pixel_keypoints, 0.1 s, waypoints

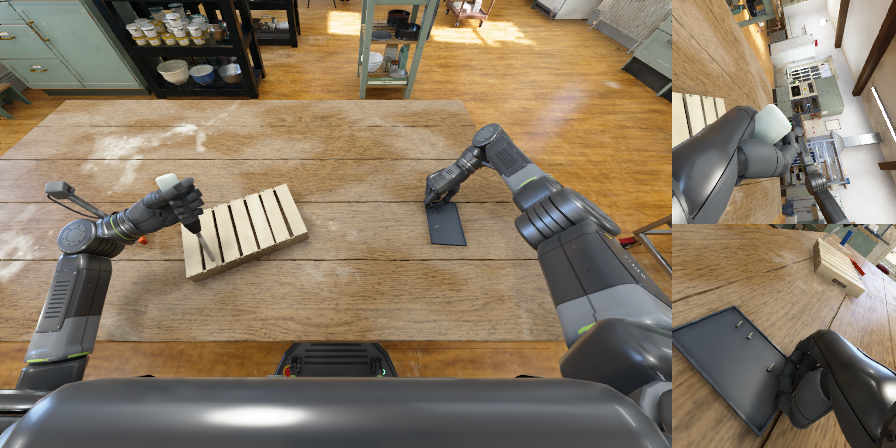R 308 -52 700, -1 67 74, -96 19 -18, 0, tips 18 41 104, 19 53 106, 7 43 66, -9 40 59, -21 39 53. L -270 -58 431, 92 -5 -38, -25 65 -71, 0, tips 35 -63 103, 20 -37 69, 6 -35 69, -9 -31 65, -21 -29 63. Base. Head 0 53. Camera 1324, 0 -53 -85

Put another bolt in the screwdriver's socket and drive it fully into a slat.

R611426500600473500594475500t500501500i501498499m500501499r499502499l500501499 L321462498356458499363449499t499497499i501491486m500488489r498487489l500488483 B500500500 E501500
